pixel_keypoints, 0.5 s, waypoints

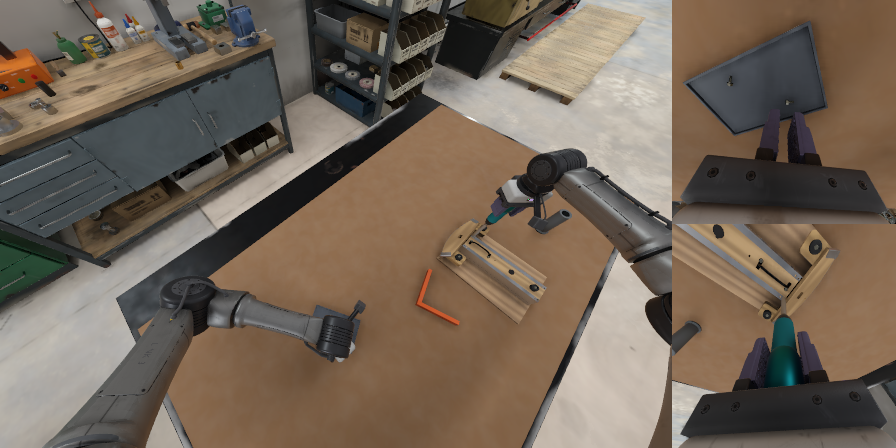R 486 -43 651, 0 47 88, -100 1 0, 34. L -1 333 644, 0 50 87, 63 68 -39, 14. Base. Head 0 60. Camera 767, 0 -50 -87

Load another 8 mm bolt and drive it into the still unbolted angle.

R697439507668478506661477506 L499668499 B500500500
